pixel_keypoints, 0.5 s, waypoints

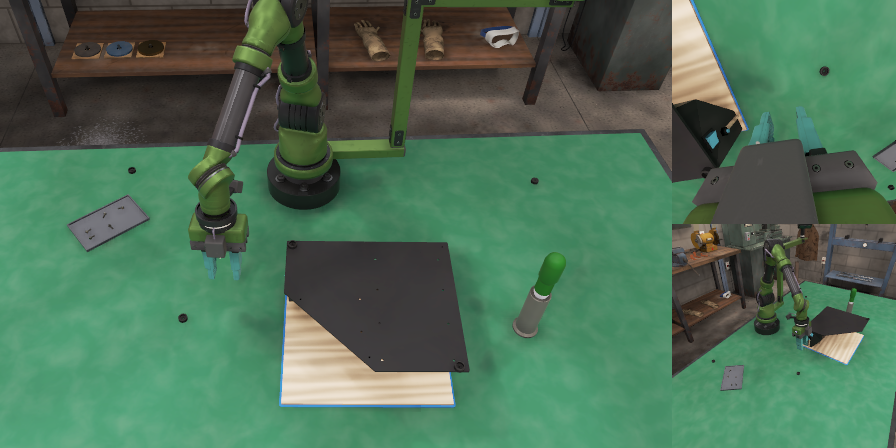R -205 85 1127, -3 74 67, -100 -4 1, 35. Camera 1005, 3 -67 -74

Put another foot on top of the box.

R334576522359632529330634525
